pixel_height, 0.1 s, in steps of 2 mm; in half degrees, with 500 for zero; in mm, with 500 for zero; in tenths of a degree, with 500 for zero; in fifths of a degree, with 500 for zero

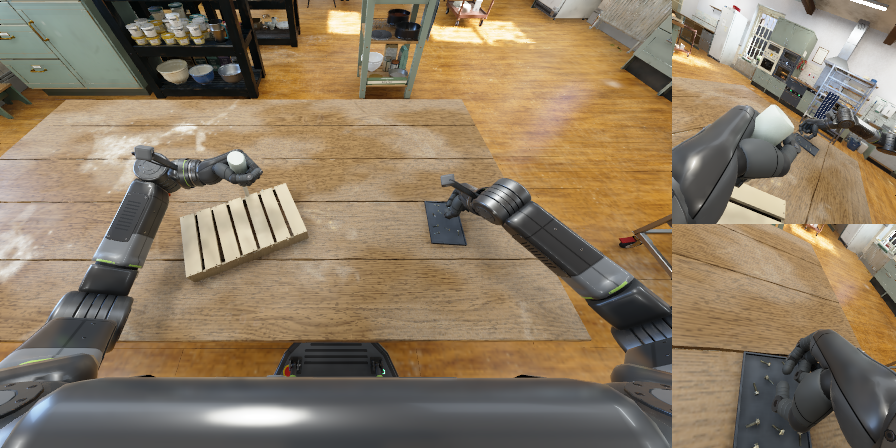R 326 538 385, -16 98 8, 46 0 89, 2, tips 17 34 106, 18 60 108, 6 44 74, -10 40 66, -21 39 60. L -168 380 344, 83 31 -47, -55 26 -80, 0, tips 36 -63 103, 20 -35 71, 6 -34 71, -9 -29 67, -21 -28 66. Base. Head 0 53. Camera 1322, 0 85 53, 100 0 0

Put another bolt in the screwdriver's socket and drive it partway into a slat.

R445209392500500500501t500500500i500499500m500500499r500500500l500500500 L264188468508500506500t499498499i502490483m501489484r499486487l499487481
